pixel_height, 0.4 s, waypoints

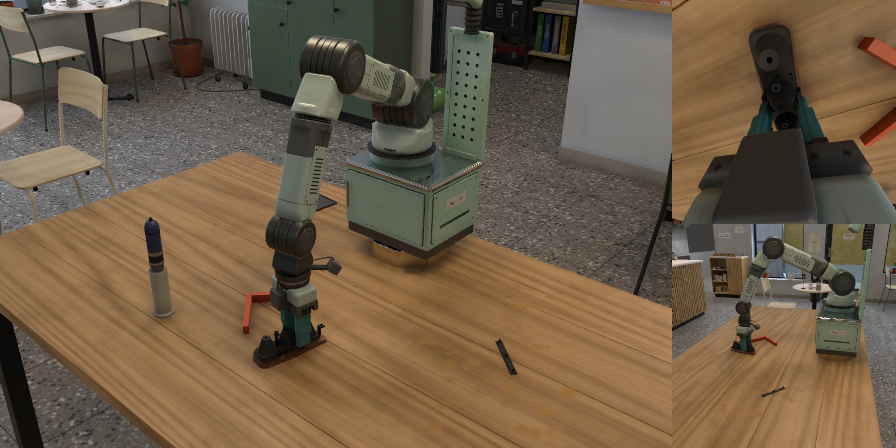R -92 850 1212, 1 100 0, -59 0 81, 38. Camera 883, -1 45 89, 100 1 0

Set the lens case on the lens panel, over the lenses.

R295333032501500500515
